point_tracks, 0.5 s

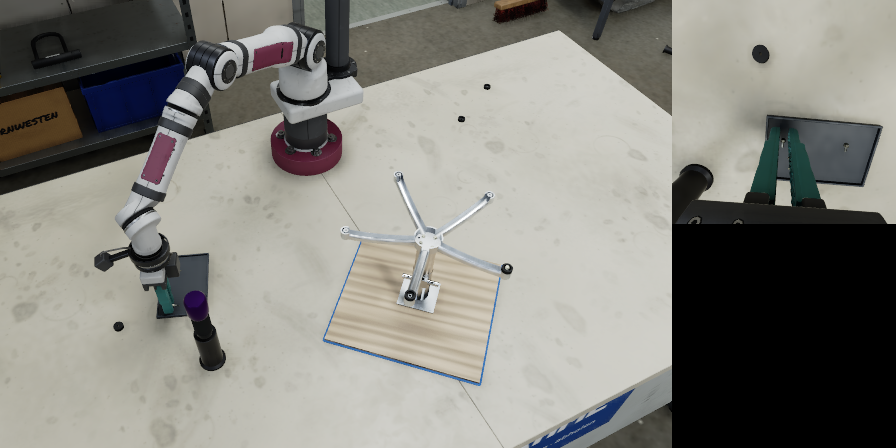R -323 152 1193, 0 66 75, -11 -75 66, 10. Camera 1014, 0 -66 -75
0: (153.7, 264.0, 1.103)
1: (166.6, 308.7, 1.183)
2: (167.7, 295.7, 1.203)

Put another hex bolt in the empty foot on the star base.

0: (153.4, 263.3, 1.101)
1: (166.6, 306.0, 1.185)
2: (167.3, 297.2, 1.198)
